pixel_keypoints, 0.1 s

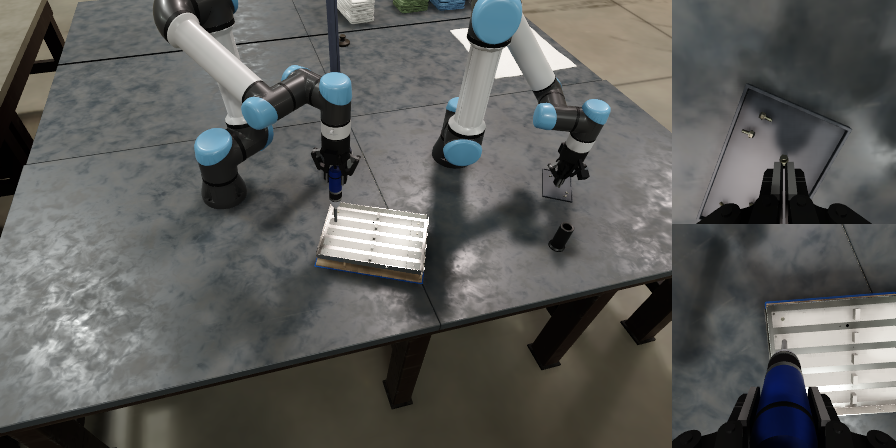R -1 -135 1262, 0 68 74, 96 20 -18, 38. L 757 -150 1520, 0 65 76, -99 8 -7, 2. Camera 1076, 0 -67 -74

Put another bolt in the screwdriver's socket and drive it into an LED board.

R499377503495428500501430506 L736388495721430495724429495
